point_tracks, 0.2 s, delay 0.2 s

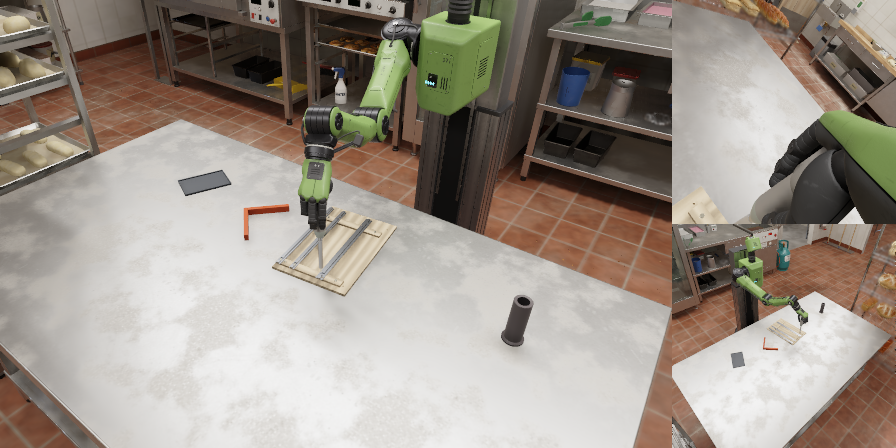R -37 -5 1125, -4 81 58, -16 57 -81, 22, tips 15 20 124, 23 57 125, 6 57 125, -11 43 57. Base. Camera 845, 0 -81 -59
0: (319.5, 174.0, 1.055)
1: (320.2, 215.4, 1.142)
2: (316.7, 225.9, 1.108)
3: (0.015, 0.020, 0.124)
4: (0.023, 0.057, 0.125)
5: (0.006, 0.057, 0.125)
6: (-0.011, 0.043, 0.057)
base: (0.000, 0.000, 0.000)

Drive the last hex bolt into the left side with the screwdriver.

0: (320.4, 177.6, 1.062)
1: (320.4, 220.3, 1.142)
2: (318.3, 227.0, 1.121)
3: (0.015, 0.040, 0.120)
4: (0.022, 0.049, 0.122)
5: (0.006, 0.051, 0.122)
6: (-0.010, 0.043, 0.056)
